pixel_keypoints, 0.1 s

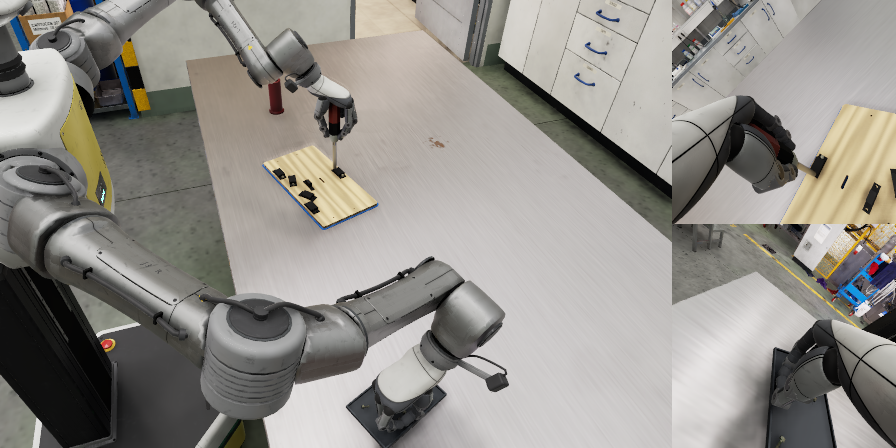R 106 327 812, 2 76 65, -93 25 -27, 0, tips 19 44 122, 20 56 123, 7 48 70, -11 46 62. L -3 -230 1244, -3 74 67, -100 1 -5, 18, tips 15 -31 133, 26 -64 135, 7 -68 134, -11 -46 60. Base. Camera 794, 0 -74 -67

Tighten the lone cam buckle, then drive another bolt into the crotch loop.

R568736501569792501558799501t500504498i500497498m500500500r500500500 L499298502493363502502363501t495472490i498509497m499514494r500501501 B500500500
